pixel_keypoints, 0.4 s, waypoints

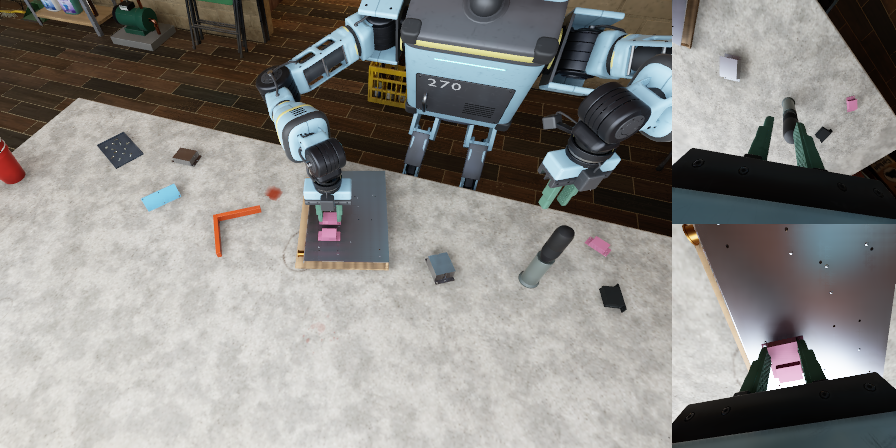R -16 -20 997, 4 59 81, 100 1 -5, 37. L 430 -47 755, 3 59 81, 98 -18 9, 29. Base. Camera 857, -3 -59 -81

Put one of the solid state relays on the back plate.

R491446507484491507502491508 L746396500 B500500500
